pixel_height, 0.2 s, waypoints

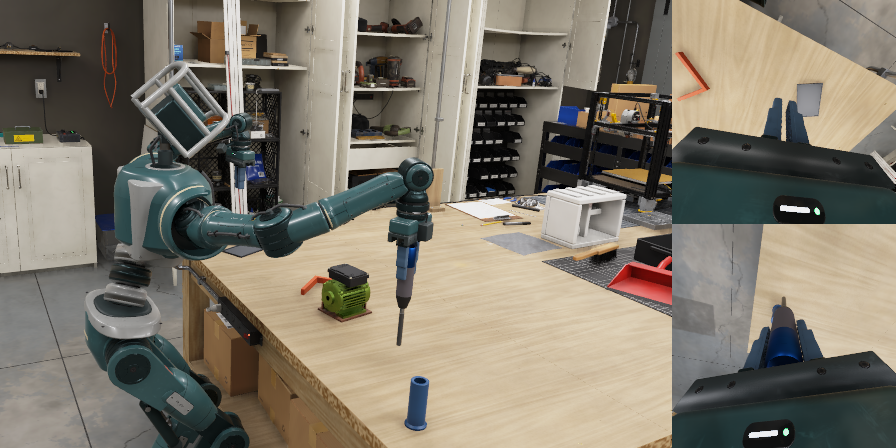R 176 474 1309, 0 100 0, 54 0 84, 35. L -294 507 2157, 0 100 0, -63 0 77, 8. Base. Camera 795, 2 28 96, 100 -6 0

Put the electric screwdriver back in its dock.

R405269322500500500465 L239184288500500500501 B500471500
